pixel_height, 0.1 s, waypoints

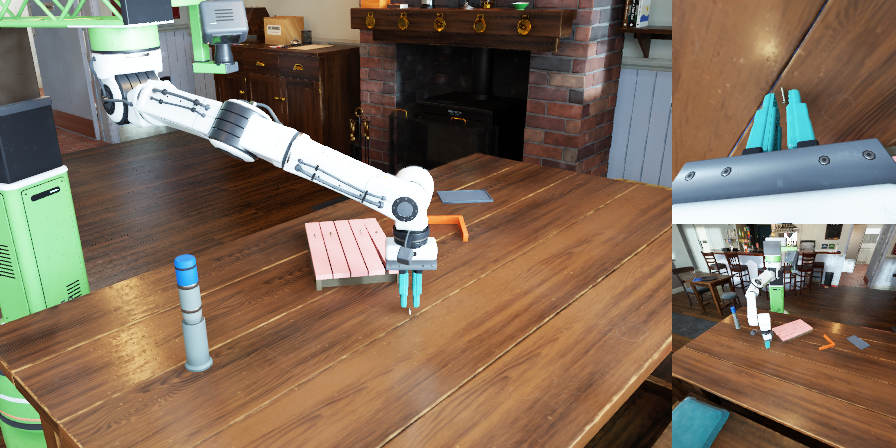R 126 594 1109, -1 100 1, -100 -1 4, 13. Base. Camera 625, -1 36 93, 100 3 0

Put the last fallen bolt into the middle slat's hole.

R409285058500501500500 B500500500
